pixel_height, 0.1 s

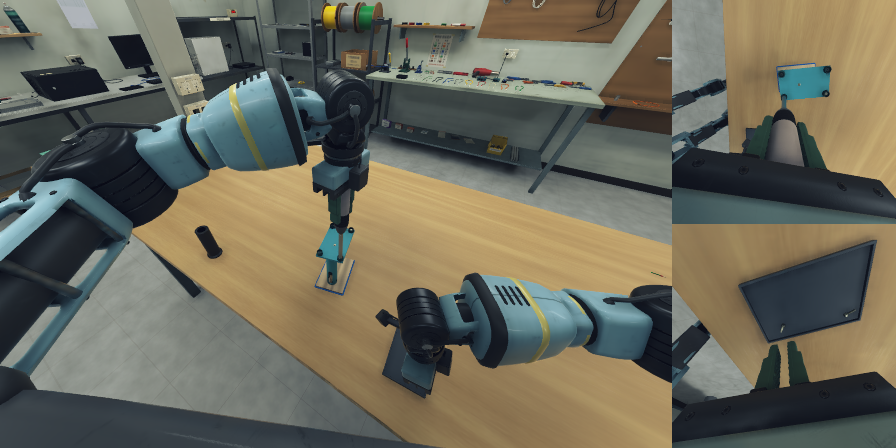R 189 551 122, 26 95 -16, 51 0 86, 12. L 11 302 354, 0 100 0, 60 0 80, 32. Base. Camera 601, 0 69 72, 100 0 0

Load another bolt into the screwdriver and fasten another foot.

R425373050500500500500 L340214291500501500490
